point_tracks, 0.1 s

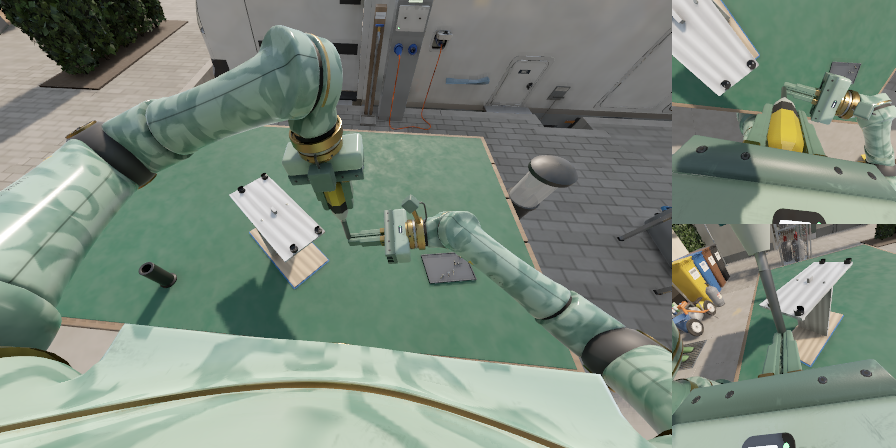R 42 36 519, -94 11 32, 9 -83 54, 2. L 3 -41 407, 20 55 81, 98 -4 -21, 33. Base. Head 5 57. Camera 678, 0 -55 -84
0: (407.1, 233.6, 0.480)
1: (352.7, 242.7, 0.513)
2: (353.2, 234.5, 0.524)
10: (319.8, 146.3, 0.310)
11: (351.1, 199.7, 0.402)
12: (322.8, 201.6, 0.413)
base: (0.000, 0.000, 0.000)
head: (0.094, 0.991)

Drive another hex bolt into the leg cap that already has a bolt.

0: (407.0, 233.6, 0.479)
1: (352.6, 242.3, 0.512)
2: (353.0, 234.7, 0.523)
10: (320.1, 146.8, 0.310)
11: (342.7, 200.6, 0.405)
12: (332.0, 201.3, 0.410)
